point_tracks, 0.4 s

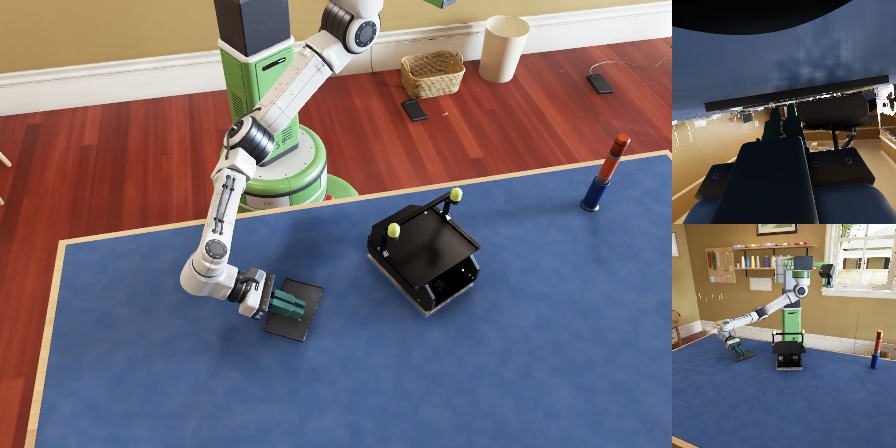R -86 188 1202, 88 38 29, 10 -75 66, 10. Base. Camera 1819, 0 -66 -75
0: (246.1, 289.4, 1.167)
1: (295.3, 313.6, 1.192)
2: (297.3, 302.1, 1.211)
base: (0.000, 0.000, 0.000)

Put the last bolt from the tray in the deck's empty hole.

0: (244.9, 295.8, 1.162)
1: (294.2, 320.2, 1.186)
2: (296.4, 308.6, 1.206)
